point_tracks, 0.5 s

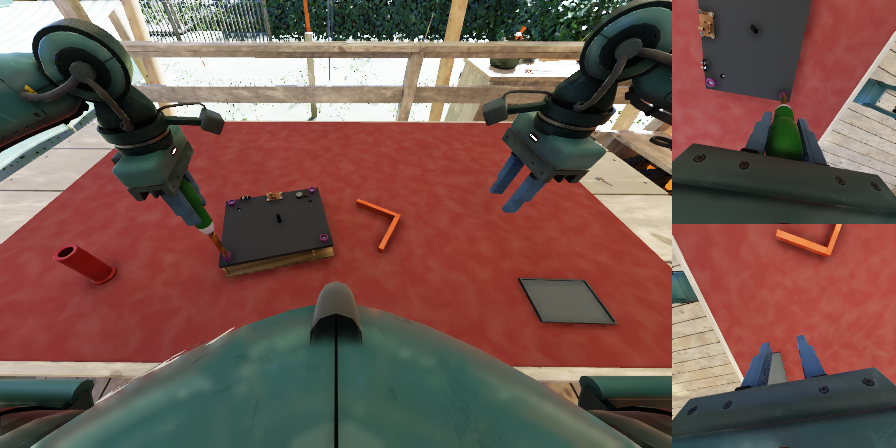R 290 -48 383, 0 65 76, 0 -76 65, 36. L -241 -25 381, 2 65 76, 18 74 -65, 34. Base. Head 0 50. Camera 480, 0 -64 -77
0: (558.3, 126.6, 0.291)
1: (513.0, 206.8, 0.365)
2: (497.1, 184.4, 0.401)
10: (147.2, 142.9, 0.291)
11: (189.8, 219.7, 0.364)
12: (196.9, 197.5, 0.399)
base: (0.000, 0.000, 0.000)
head: (0.000, 0.872)

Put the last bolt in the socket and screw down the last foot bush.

0: (558.3, 126.6, 0.291)
1: (512.9, 206.8, 0.365)
2: (497.0, 184.4, 0.401)
10: (151.5, 148.4, 0.297)
11: (194.4, 215.6, 0.381)
12: (197.1, 207.1, 0.394)
head: (0.000, 0.871)
